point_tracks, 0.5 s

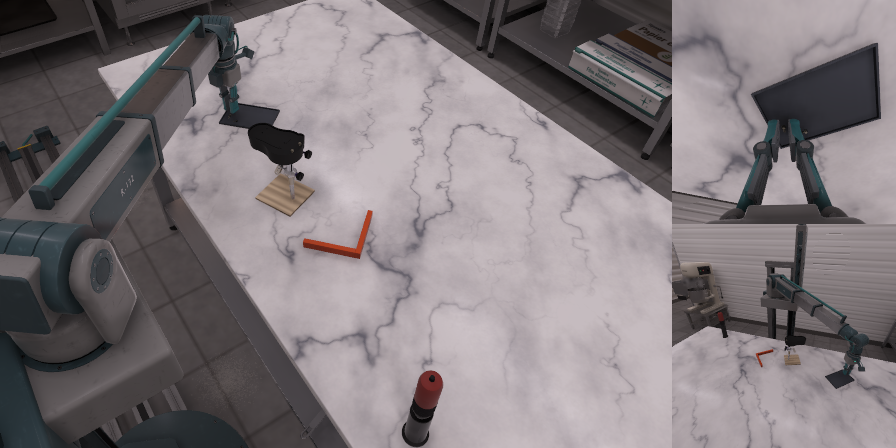R -293 -330 1513, 0 65 76, 83 43 -36, 11. Base. Camera 972, 0 -65 -76
0: (223.4, 67.2, 1.422)
1: (225.7, 102.7, 1.519)
2: (234.2, 106.6, 1.508)
base: (0.000, 0.000, 0.000)

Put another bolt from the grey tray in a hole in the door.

0: (223.8, 69.6, 1.428)
1: (226.1, 104.9, 1.525)
2: (234.7, 108.6, 1.514)
